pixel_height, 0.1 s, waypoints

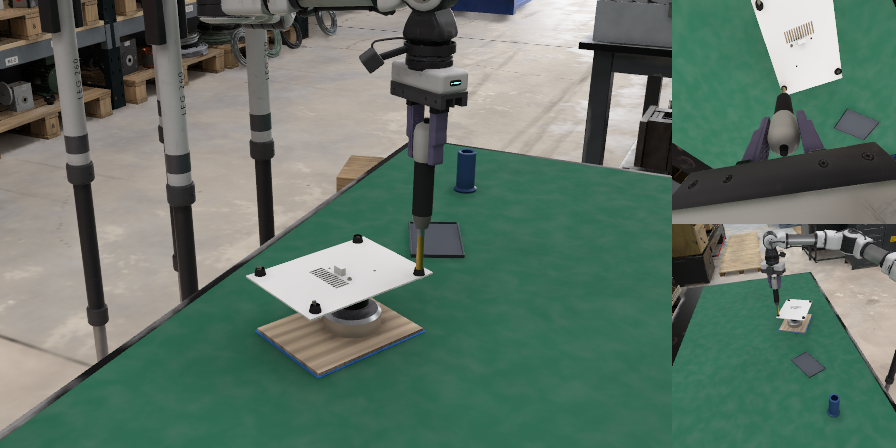R 121 387 1127, -1 100 -5, -53 3 84, 35. Base. Camera 670, 0 40 92, 100 1 0

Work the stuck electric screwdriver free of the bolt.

R424157274500500499490 B500500500
